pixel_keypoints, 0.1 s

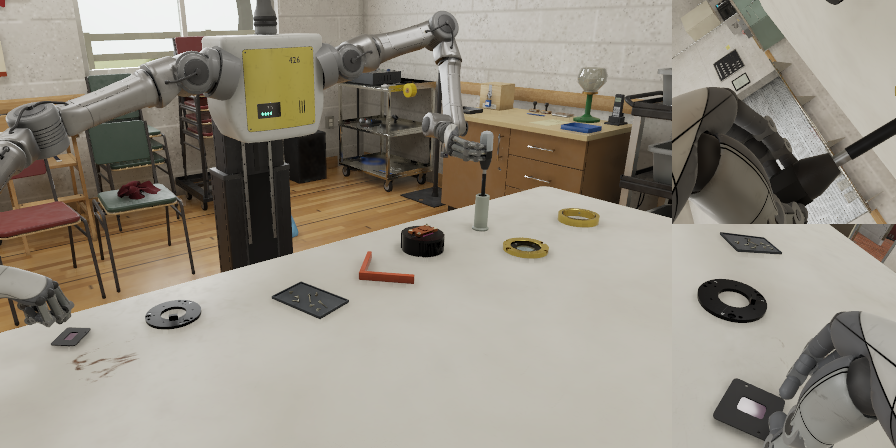R -547 190 1055, 11 82 56, 99 -5 -12, 5, tips 17 36 123, 19 66 124, 7 47 80, -11 44 71. L 417 -200 1547, 81 29 -51, 58 -33 74, 27, tips 15 -27 134, 25 -71 135, 7 -71 135, -10 -71 131. Base. Camera 583, -2 -94 -35

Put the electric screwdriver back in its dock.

R191574500213646500223645500t500500500i500499500m500500500r500500500 L606395507647406504642411511t500470490i498515495m500509496r500504499 B500500500
